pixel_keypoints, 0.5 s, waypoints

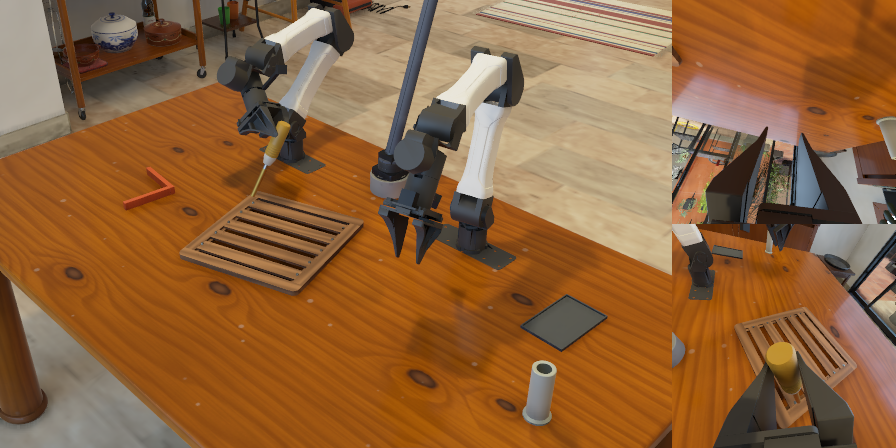R -126 -208 1895, 31 86 -41, -75 -5 -67, 31. L 137 58 1547, -30 96 3, 85 27 -46, 40. Camera 1026, -2 -84 -54

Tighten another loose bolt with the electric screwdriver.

R421310485443375485430372487 L591453500586551500558537500
